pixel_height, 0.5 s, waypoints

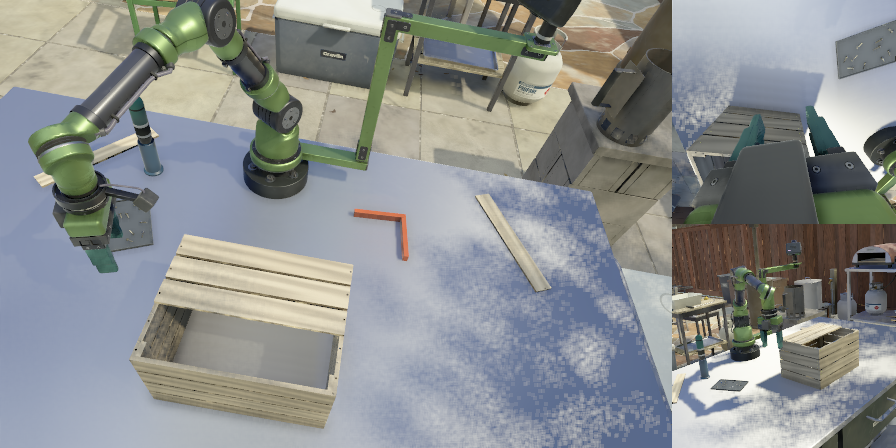R -303 634 427, 0 100 -1, -19 1 98, 60. Camera 840, 9 77 63, 99 -12 0

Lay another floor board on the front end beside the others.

R061193182500474501500
